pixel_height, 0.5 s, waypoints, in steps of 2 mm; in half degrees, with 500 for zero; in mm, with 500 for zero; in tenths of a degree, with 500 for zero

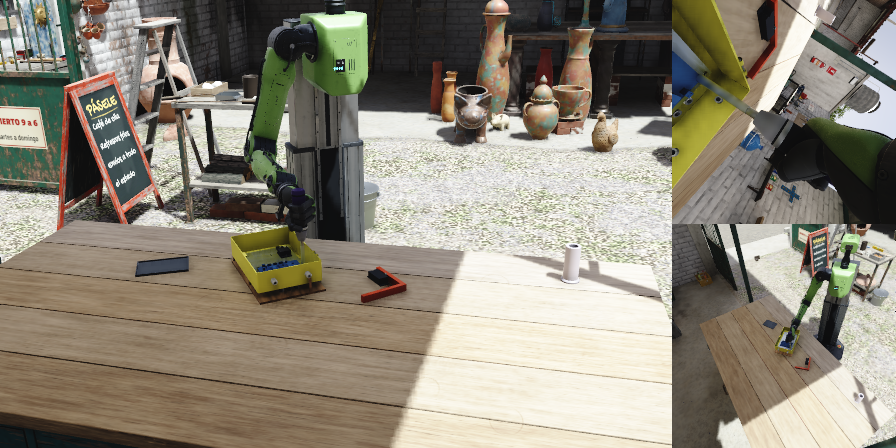R -136 635 1629, -33 9 -94, 94 4 -33, 0, tips 37 65 101, 20 35 73, 5 33 72, -9 29 66. Base. Camera 1590, -1 37 93, 100 3 0

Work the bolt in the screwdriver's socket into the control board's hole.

R290223477503500502500t497504498i503510479m500512484r499516490
